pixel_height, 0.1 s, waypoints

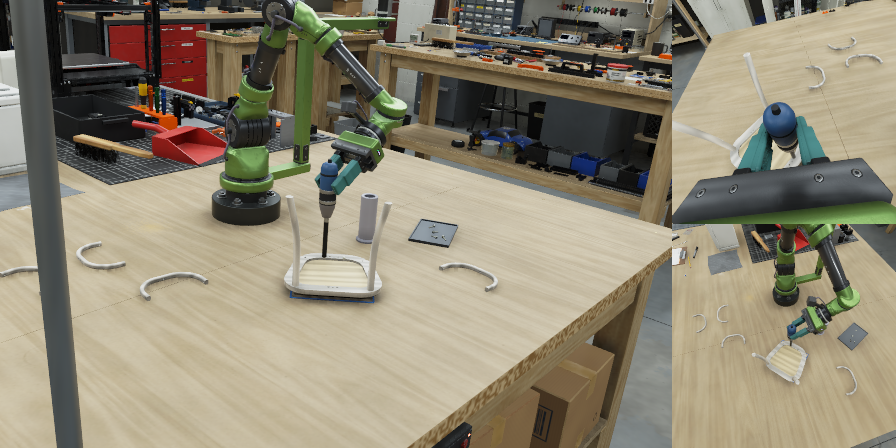R 13 411 1287, -56 57 -60, -74 0 68, 35. Camera 596, 2 36 93, 100 -6 0

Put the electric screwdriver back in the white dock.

R328180189499493500490
